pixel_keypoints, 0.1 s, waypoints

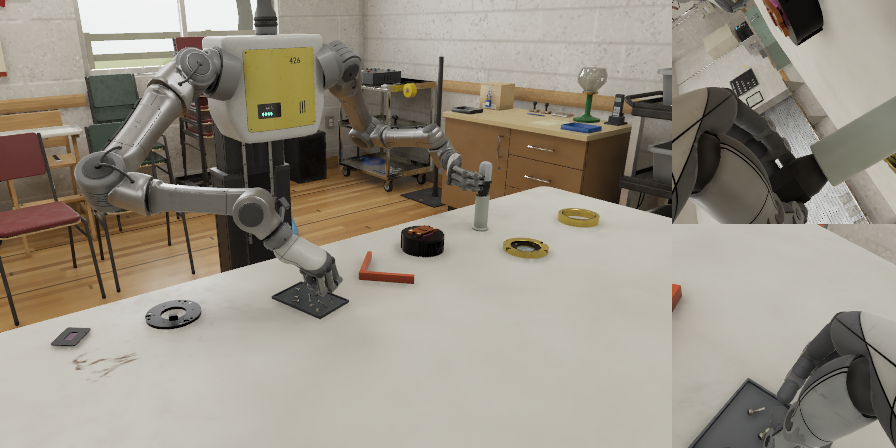R -29 141 1180, 17 78 60, 87 17 -47, 0, tips 18 40 122, 19 62 124, 7 47 80, -11 44 71. L 423 -117 1580, 74 32 -59, 67 -28 69, 27, tips 15 -28 134, 24 -73 135, 6 -72 135, -11 -70 132. Base. Camera 583, -2 -94 -35

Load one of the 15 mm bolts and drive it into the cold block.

R481541504488601504496603505t500501500i500500500m500500500r500500500 L609422500646437497641440504t501471490i498517495m500510497r500506498 B500501500
